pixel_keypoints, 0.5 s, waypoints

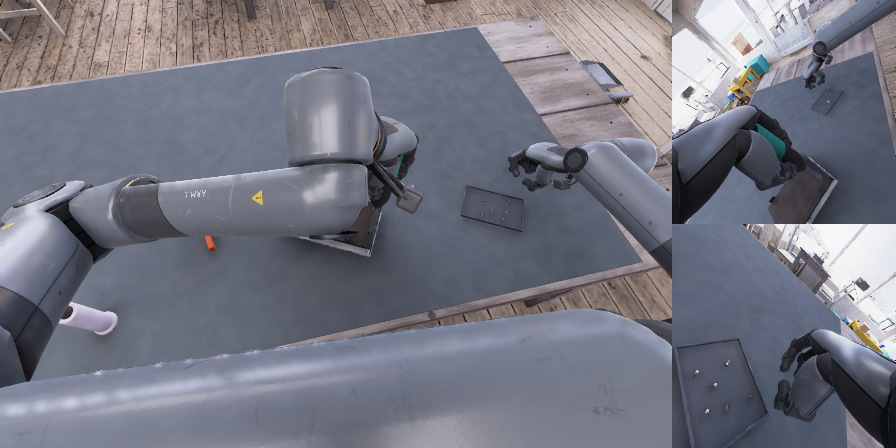R 453 -110 763, 0 45 89, -31 -85 43, 3, tips 17 32 108, 25 60 109, 6 44 75, -13 40 66. L 72 -61 466, 0 46 89, -62 70 -36, 25, tips 16 -26 123, 25 -66 125, 6 -68 125, -14 -60 121. Base. Camera 691, 0 -46 -89

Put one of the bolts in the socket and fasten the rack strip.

R706370478677428478671422472t500500500i500500500m500500500r500500500 L561348497541447503552427492t506462483i498525490m500515494r499499500 B500500500
